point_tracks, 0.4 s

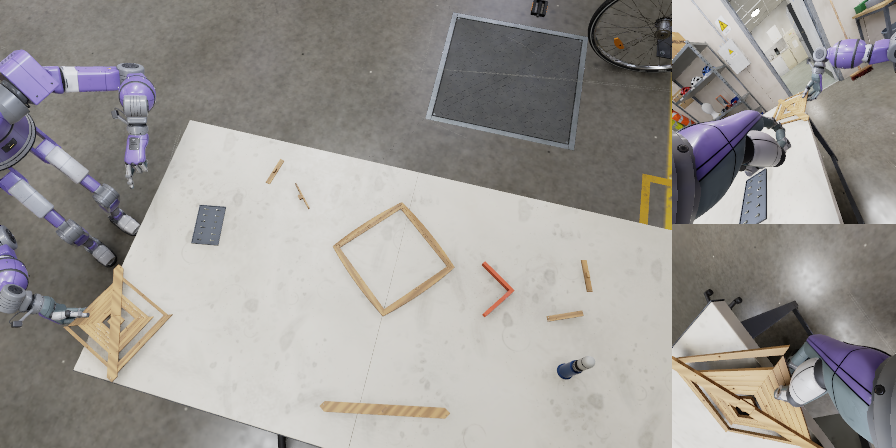R -815 300 1723, 99 3 14, -14 50 85, 0, tips 15 39 125, 22 53 126, 4 53 126, -12 53 122. L -650 -174 1766, 2 58 81, 8 -81 58, 0, tips 32 -78 95, 29 -110 122, 6 -40 64, -10 -38 59. Base. Camera 1689, -3 -40 -92
0: (45.6, 314.7, 1.706)
1: (84.0, 314.0, 1.714)
2: (85.7, 316.1, 1.731)
3: (0.015, 0.039, 0.125)
4: (0.022, 0.053, 0.126)
5: (0.004, 0.053, 0.126)
6: (-0.012, 0.053, 0.122)
10: (128.2, 145.7, 1.668)
11: (141.2, 168.7, 1.772)
12: (139.4, 173.2, 1.760)
13: (0.032, -0.078, 0.095)
14: (0.029, -0.110, 0.122)
15: (0.006, -0.040, 0.064)
16: (-0.010, -0.038, 0.059)
base: (0.000, 0.000, 0.000)

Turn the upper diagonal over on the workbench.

0: (49.7, 317.0, 1.725)
1: (87.0, 315.7, 1.728)
2: (88.9, 317.6, 1.746)
3: (0.017, 0.067, 0.112)
4: (0.019, 0.031, 0.115)
5: (0.004, 0.050, 0.124)
6: (-0.012, 0.050, 0.120)
10: (128.1, 145.8, 1.669)
11: (141.2, 168.8, 1.772)
12: (139.4, 173.3, 1.760)
14: (0.029, -0.109, 0.122)
